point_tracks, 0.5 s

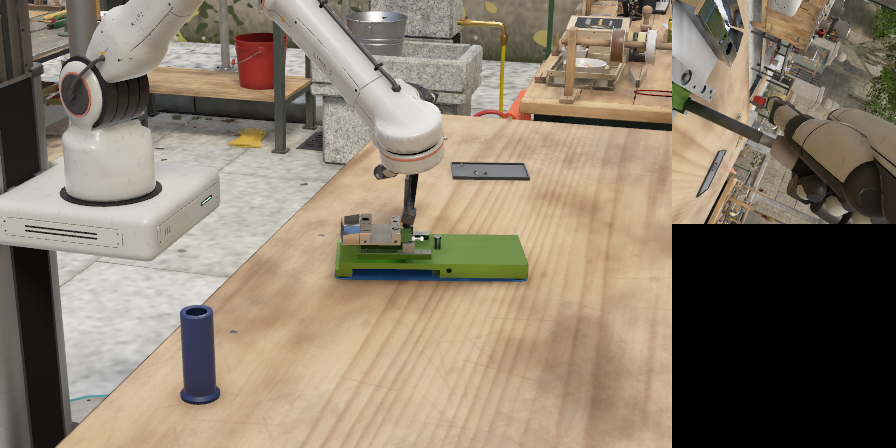R 171 -132 1755, 67 0 74, -71 -28 65, 0, tips 93 135 113, 31 49 92, 8 50 79, -17 49 74, -40 56 85. Base. Camera 1415, 0 -94 -34
0: (395.8, 134.2, 1.666)
1: (449.2, 140.2, 1.749)
2: (439.4, 137.2, 1.762)
3: (0.093, 0.135, 0.113)
4: (0.031, 0.049, 0.092)
5: (0.008, 0.050, 0.079)
6: (-0.017, 0.049, 0.074)
7: (-0.040, 0.056, 0.085)
base: (0.000, 0.000, 0.000)

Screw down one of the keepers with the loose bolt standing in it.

0: (395.5, 136.6, 1.668)
1: (448.9, 142.5, 1.750)
2: (439.0, 139.5, 1.763)
3: (0.091, 0.136, 0.113)
4: (0.031, 0.051, 0.089)
5: (0.008, 0.053, 0.079)
6: (-0.017, 0.050, 0.072)
7: (-0.040, 0.056, 0.084)
